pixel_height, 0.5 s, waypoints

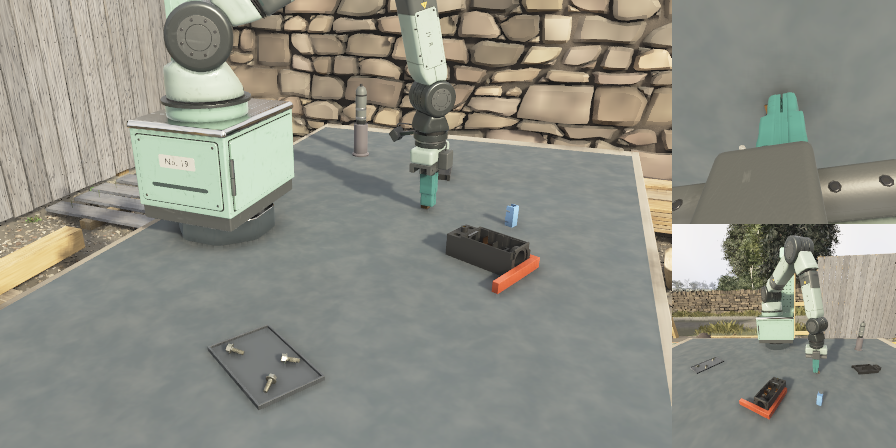R 196 450 1168, 2 100 2, -54 3 -84, 0. Camera 476, 0 40 92, 100 1 0

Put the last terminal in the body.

R435186067500525501499
